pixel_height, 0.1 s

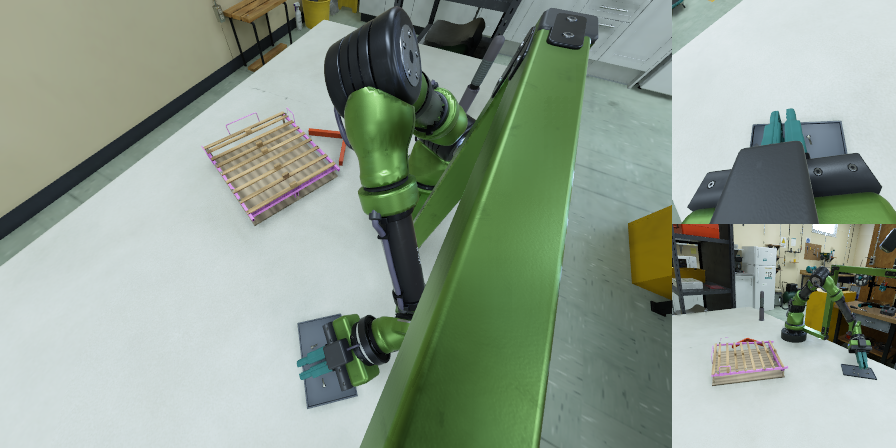R -50 474 -35, -76 58 -30, -33 5 94, 8. Camera 528, 0 88 47, 100 0 0

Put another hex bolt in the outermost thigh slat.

R310359041503504501501
